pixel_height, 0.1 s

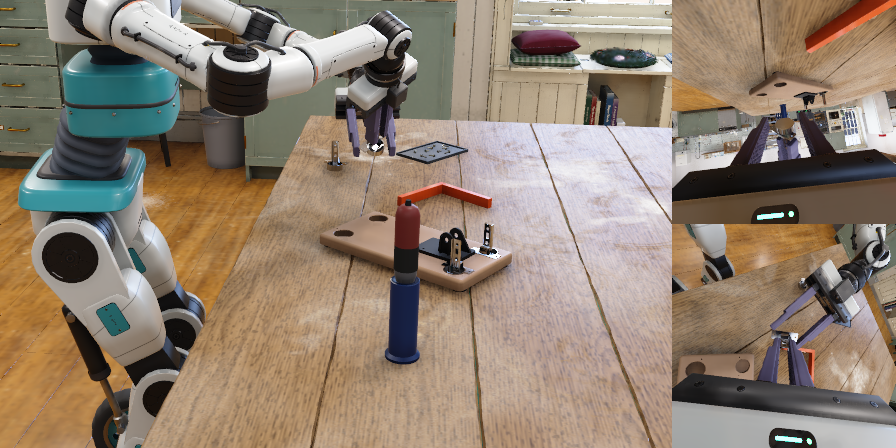R 79 452 1616, -2 79 61, 70 -42 58, 15. L 77 492 1653, 7 39 -92, 100 0 8, 56. Base. Camera 619, 0 36 93, 100 -1 0

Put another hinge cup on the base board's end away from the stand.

R376130174499502501485 L373144131 B500500500
